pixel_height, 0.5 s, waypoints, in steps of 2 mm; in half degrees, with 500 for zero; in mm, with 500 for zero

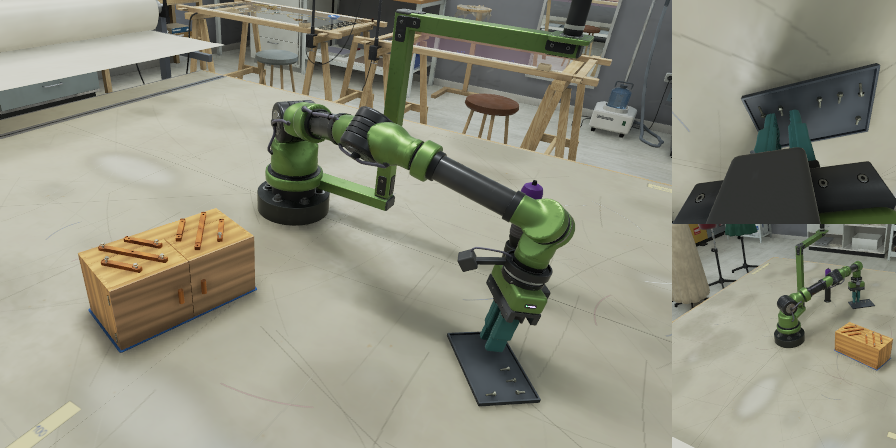R 291 559 615, -14 99 -1, 6 0 -100, 15. Camera 1348, 3 51 86, 100 -6 0

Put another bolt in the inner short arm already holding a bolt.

R490342388500500500496
